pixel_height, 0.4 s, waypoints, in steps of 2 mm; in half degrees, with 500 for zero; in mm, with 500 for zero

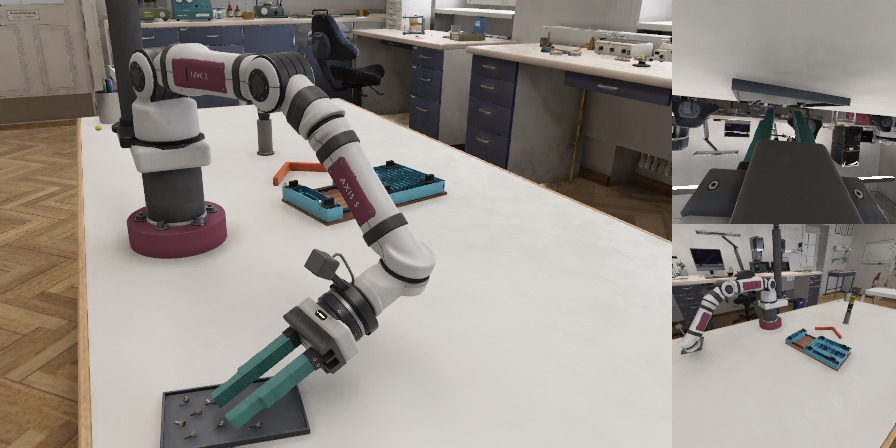R -108 399 490, -77 41 -49, 54 0 -84, 28. Camera 1186, 0 38 93, 100 0 0

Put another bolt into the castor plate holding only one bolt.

R225416387500500500495
